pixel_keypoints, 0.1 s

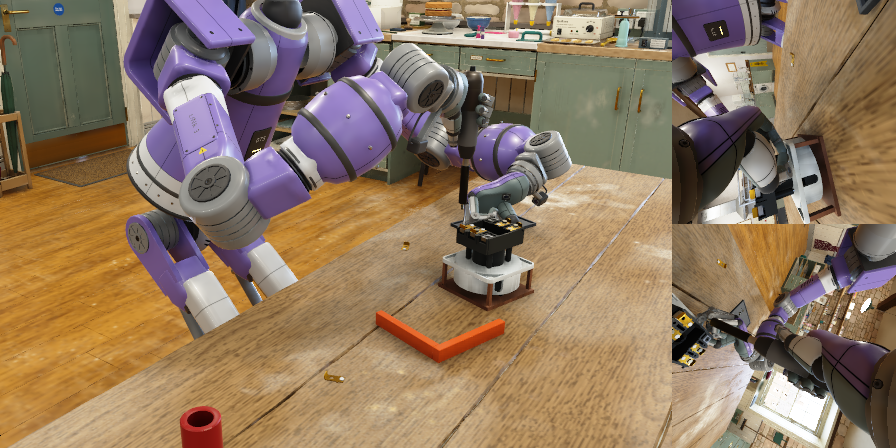R 251 -153 1027, 92 25 30, -23 -26 94, 0, tips 64 96 79, 21 35 80, 6 30 70, -11 30 67. L 254 35 1128, -13 80 -59, 99 6 -15, 0, tips 18 -40 107, 19 -52 108, 6 -44 74, -10 -40 66. Base. Camera 1254, 0 -93 -36

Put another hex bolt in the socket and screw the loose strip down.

R595325490668362488662359488t500499501i500500498m500502497r500502496 L649448500655530500643529500t500496497i501506496m500501500r500500499 B500500500
